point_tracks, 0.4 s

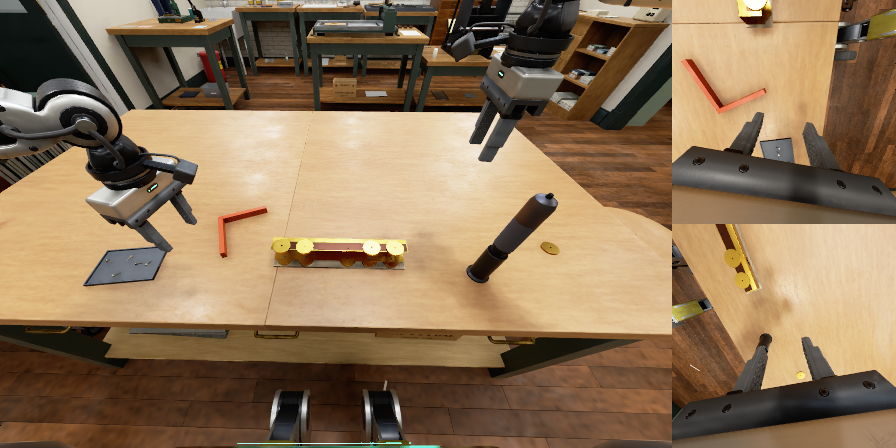R 257 -138 393, 0 67 75, 13 -74 66, 49. L -293 13 412, 0 67 74, -26 72 -65, 56. Base. Head 0 48. Camera 470, 0 -67 -74
0: (524.5, 62.1, 0.304)
1: (487.8, 154.8, 0.371)
2: (475.9, 134.9, 0.416)
10: (132.0, 176.6, 0.323)
11: (160.2, 246.4, 0.387)
12: (189.9, 215.9, 0.436)
base: (0.000, 0.000, 0.000)
head: (-0.002, 0.838)

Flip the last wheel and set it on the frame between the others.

0: (554.4, 100.4, 0.333)
1: (513.5, 179.8, 0.400)
2: (503.0, 158.9, 0.445)
10: (132.1, 176.3, 0.323)
11: (160.2, 246.2, 0.388)
12: (189.9, 215.7, 0.436)
head: (0.000, 0.838)
